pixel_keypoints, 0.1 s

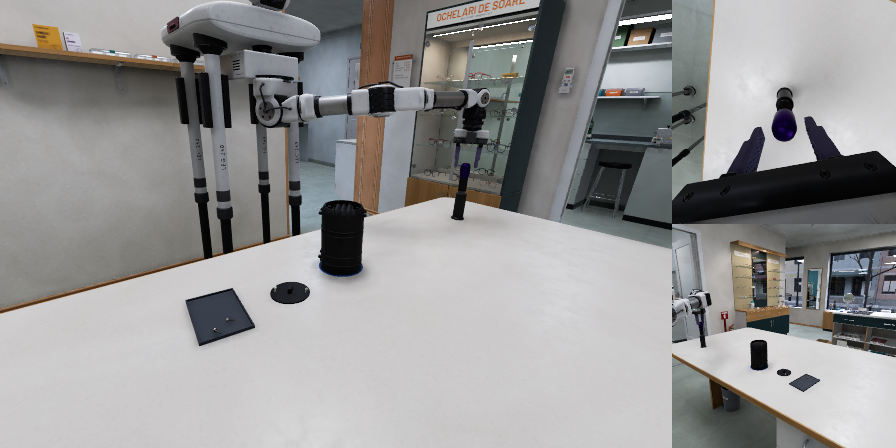R 478 -221 1152, -3 94 34, 94 14 -30, 56. Base. Camera 377, 3 -94 -34

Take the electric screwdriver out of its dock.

R632372510616421510637423510 B500500500
